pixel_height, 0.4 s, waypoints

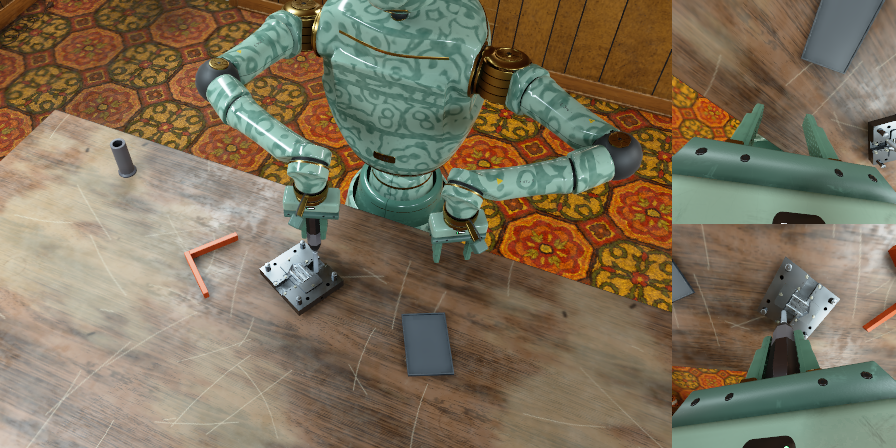R -66 1113 889, 0 100 0, -100 0 8, 29. L 228 1157 859, -1 100 0, -99 -1 -11, 56. Base. Camera 1279, -1 77 63, 100 2 0

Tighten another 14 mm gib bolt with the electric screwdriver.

R313233160500500500490 L451254122 B500500500
